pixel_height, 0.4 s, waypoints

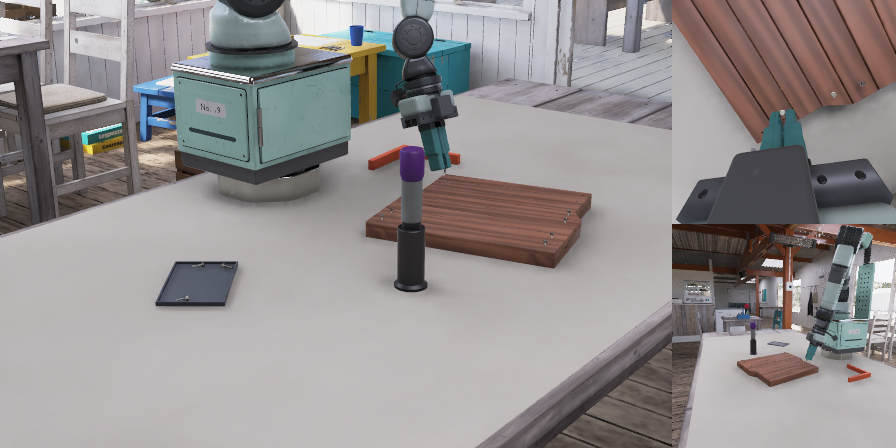R 177 520 1724, 21 94 -26, -76 -2 -65, 6. Camera 583, -1 34 94, 100 1 0

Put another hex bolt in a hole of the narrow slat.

R439163062500500500494
